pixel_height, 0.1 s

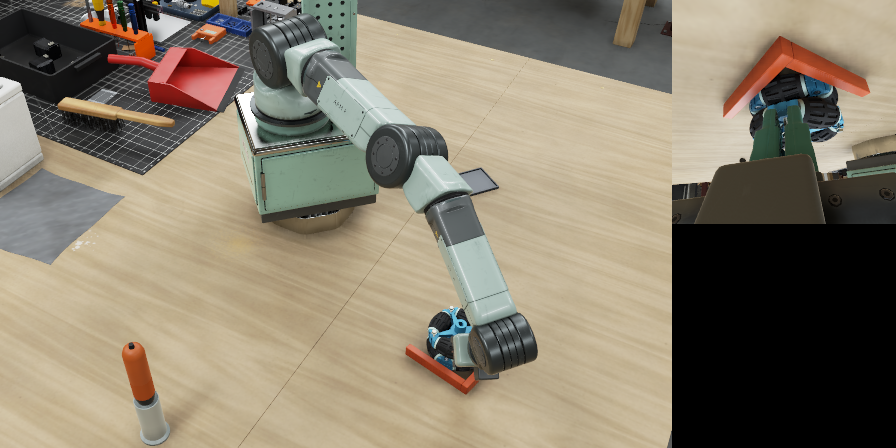R 229 1014 816, -2 82 58, -100 0 -5, 8. Camera 1082, 0 66 75, 100 0 0

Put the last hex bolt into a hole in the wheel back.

R471353067500500500497
